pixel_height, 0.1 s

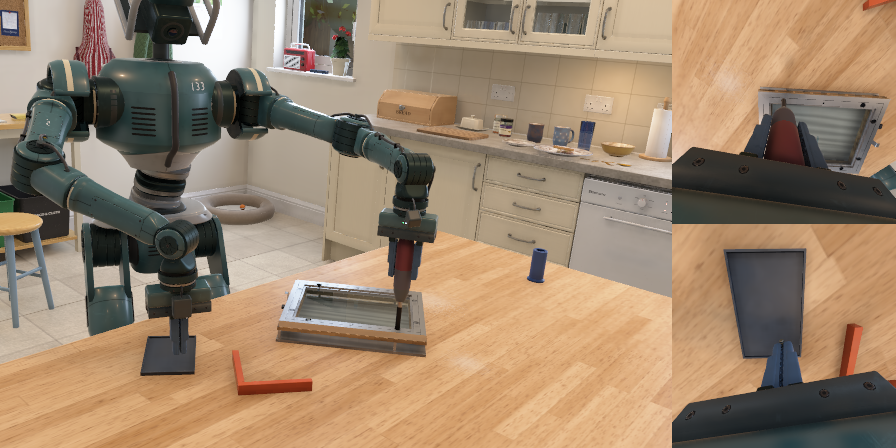R -250 572 1095, 2 100 1, 92 -2 39, 2. L 167 442 1225, 0 100 -1, -97 0 26, 35. Base. Camera 614, 2 28 96, 100 -7 0

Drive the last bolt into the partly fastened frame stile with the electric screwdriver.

R181341048505516498498 L402273166500500500466
